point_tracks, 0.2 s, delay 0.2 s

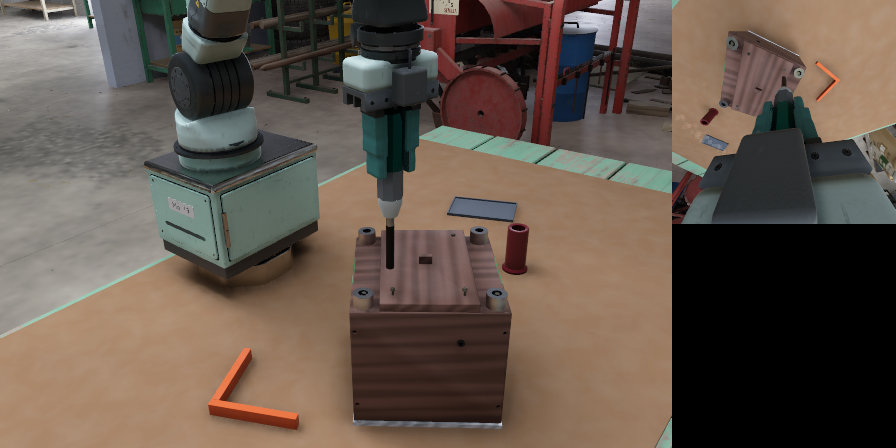R 64 -71 720, 4 89 45, -87 25 -43, 29. Camera 634, -4 -89 -45
0: (389.6, 56.4, 0.666)
1: (407.3, 157.1, 0.730)
2: (372.1, 166.1, 0.709)

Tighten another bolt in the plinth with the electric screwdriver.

0: (392.7, 63.3, 0.653)
1: (400.3, 167.9, 0.711)
2: (385.3, 171.6, 0.703)
